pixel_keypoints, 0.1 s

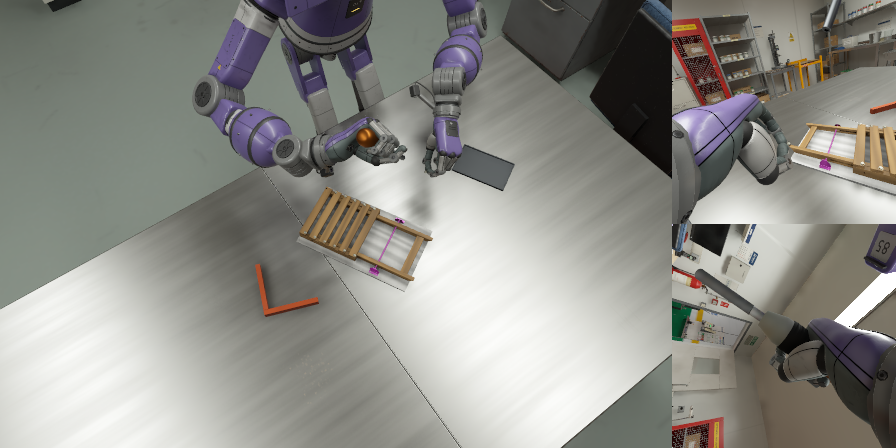R 117 -118 856, 72 54 -44, 52 -84 -17, 0, tips 36 65 102, 20 37 70, 6 35 70, -9 32 64. L 225 -122 1144, -29 76 58, -27 -65 72, 0, tips 18 -40 106, 19 -53 107, 7 -45 63, -10 -43 56. Base. Camera 1100, -3 -45 -89

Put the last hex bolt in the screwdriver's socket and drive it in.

R522364526567412527572398527t498506497i502508485m500510486r499512490 L621363500587419487592429484t500495498i501506497m500500501r500500500
